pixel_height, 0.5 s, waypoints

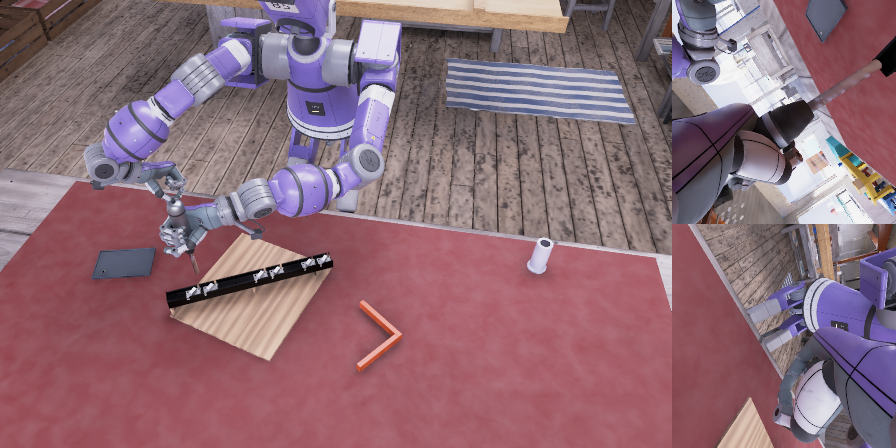R -399 934 1050, 60 76 -24, 33 4 94, 0, tips 17 39 107, 19 51 108, 7 45 65, -10 42 57. L -359 832 769, -52 14 -84, 84 -9 -54, 0, tips 36 -63 103, 20 -36 70, 6 -35 69, -9 -32 65. Base. Camera 1082, 0 70 72, 100 1 0

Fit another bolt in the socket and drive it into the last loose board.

R200210119483558469500t500503499i501494496m500500500r500499501 L164251249501500499500t499498499i502492488m500491490r499489488 B500500500
